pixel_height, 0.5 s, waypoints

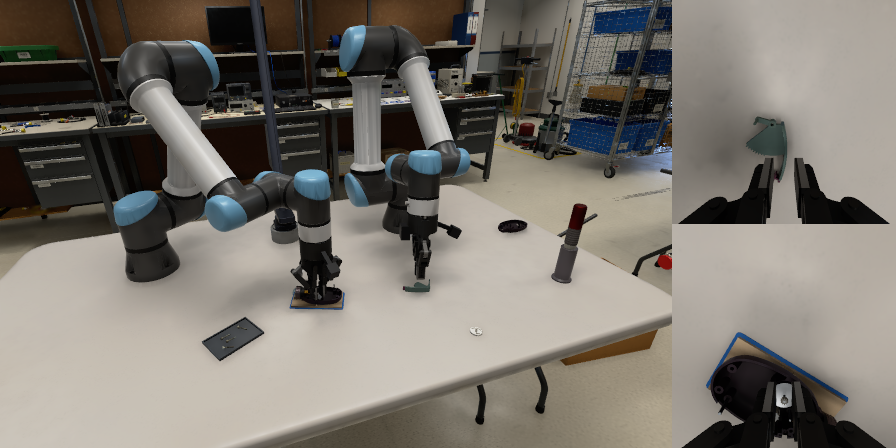R -63 529 752, -1 100 2, -88 0 -48, 13. L 199 512 806, -1 99 -14, -2 -14 -99, 18. Camera 581, -2 43 91, 100 4 0

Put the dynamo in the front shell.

R317285060 L419279037500500500500
